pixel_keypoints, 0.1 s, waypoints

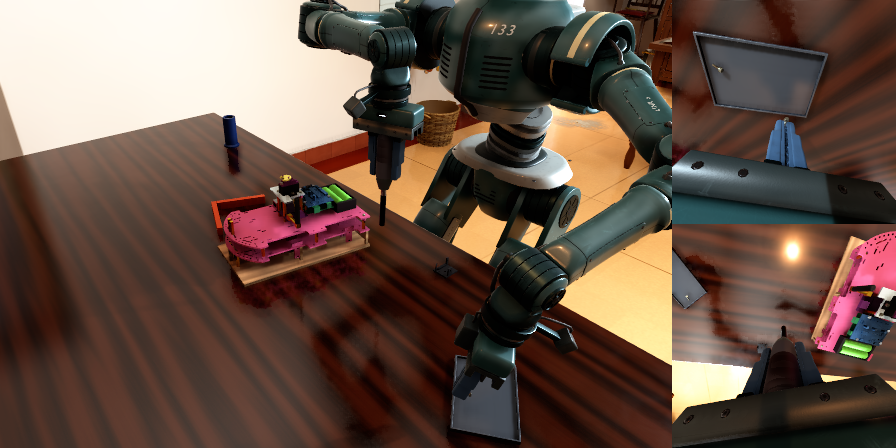R 87 -96 931, 0 86 51, -85 -27 46, 31. L 180 232 747, -28 79 55, -32 46 -83, 2. Base. Camera 634, 0 -86 -51

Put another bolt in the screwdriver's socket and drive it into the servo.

R551318499553419507542415492 L658620543608696552615689543 B500500500
